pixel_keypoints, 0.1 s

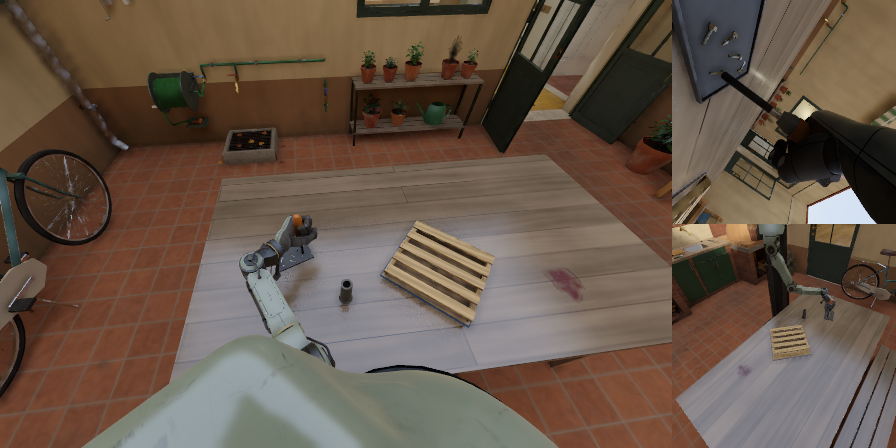R -56 16 892, 97 -16 19, -24 -72 65, 0, tips 44 75 123, 27 48 79, 7 47 78, -13 45 71. Base. Head 50 50. Camera 845, 0 -64 -77

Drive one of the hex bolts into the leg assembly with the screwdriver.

R451516496485505508483499507t499502498i501506491m500509494r499508493 B500500500 E499500
